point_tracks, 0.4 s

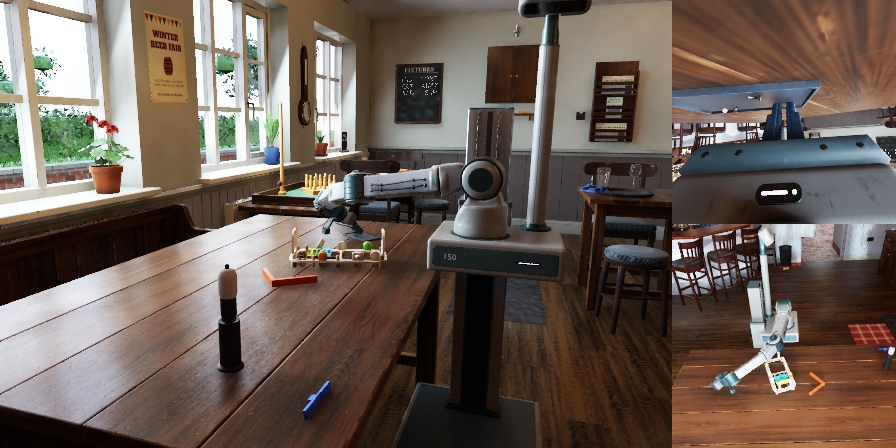R 94 27 2069, 61 50 61, -64 -15 76, 6. Base. Camera 444, 0 -98 -19
0: (340.3, 214.4, 1.995)
1: (360.3, 230.1, 2.059)
2: (356.0, 229.0, 2.079)
base: (0.000, 0.000, 0.000)

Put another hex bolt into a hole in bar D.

0: (340.0, 205.2, 1.977)
1: (359.6, 223.0, 2.037)
2: (355.8, 222.1, 2.055)
